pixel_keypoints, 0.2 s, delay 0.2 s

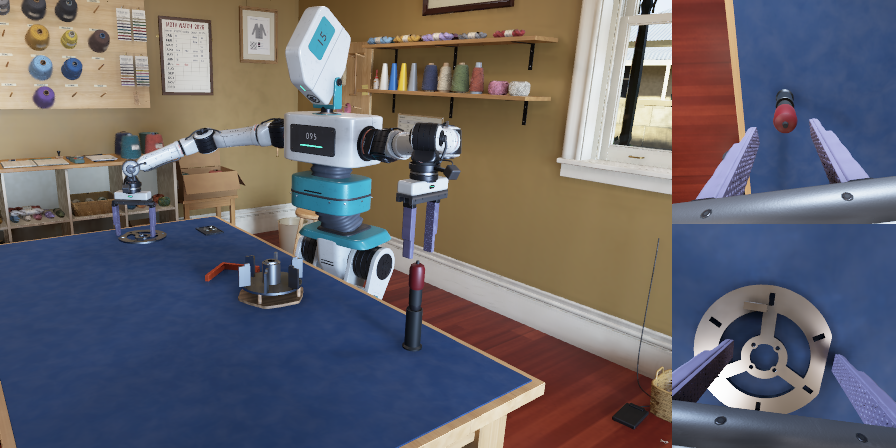R -788 35 2126, -2 97 25, -100 -4 5, 128. L 191 59 1252, -3 96 26, -73 16 -66, 66. Base. Camera 622, 3 -97 -26

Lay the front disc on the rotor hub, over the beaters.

R298470501319515501282513501
